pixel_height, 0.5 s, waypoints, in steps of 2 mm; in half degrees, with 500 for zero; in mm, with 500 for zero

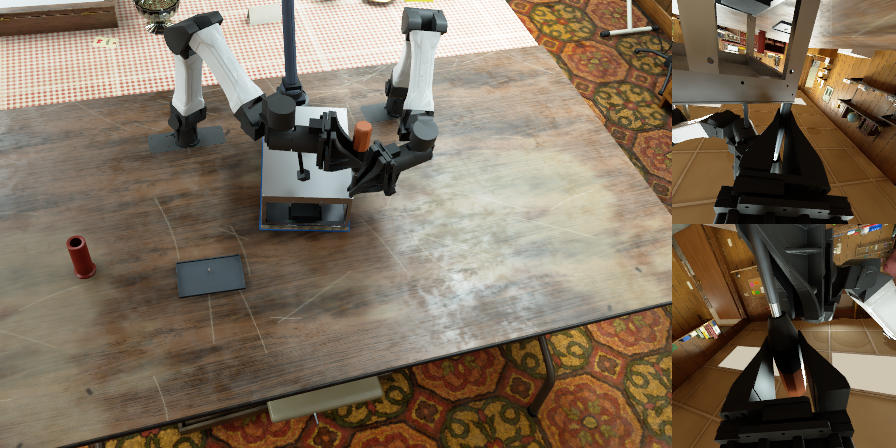R 144 1066 1044, 100 1 -2, 2 1 100, 36. L 146 1170 1043, -88 10 -46, 46 0 -89, 10. Camera 2071, 7 78 63, 100 -9 0

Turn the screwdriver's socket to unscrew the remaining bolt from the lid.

R356158503500500500490 L352189451500461500490
